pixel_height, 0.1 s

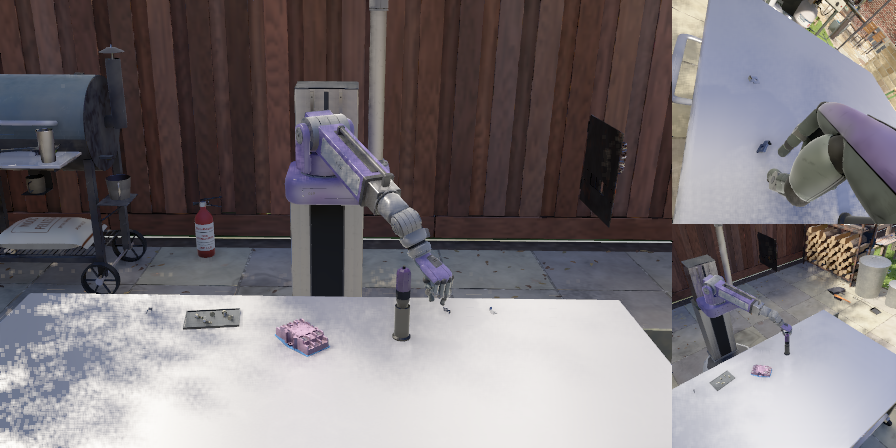R 279 835 1650, -4 100 3, 79 5 -61, 4, tips 15 31 122, 16 64 122, 6 36 86, -9 31 78, -18 32 71. Base. Camera 877, 0 35 94, 100 0 0

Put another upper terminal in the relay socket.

R437302030500501500501t500500500i500500500m500500500r500500500l500500500
